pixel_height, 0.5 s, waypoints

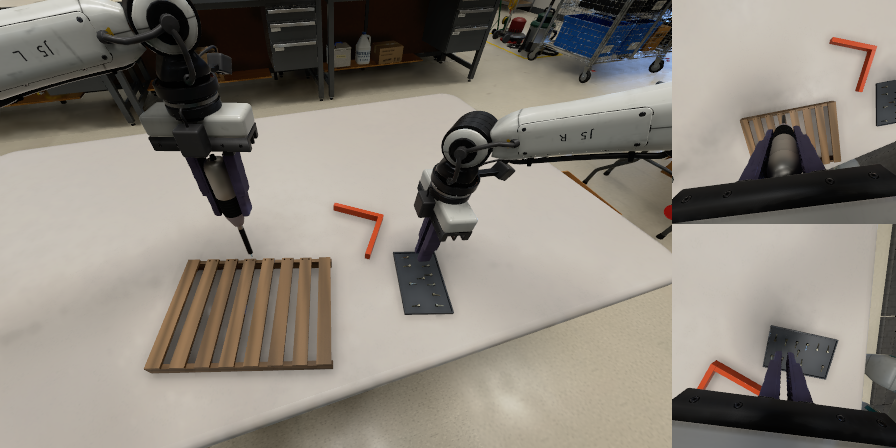R 180 457 332, -1 100 0, 8 0 -100, 10. L -176 323 330, 0 100 -4, 100 0 -3, 36. Base. Head 1 48. Camera 515, 0 74 67, 100 0 0

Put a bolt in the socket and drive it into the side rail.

R423251058500504498501 L231205193500500500490 B500500500
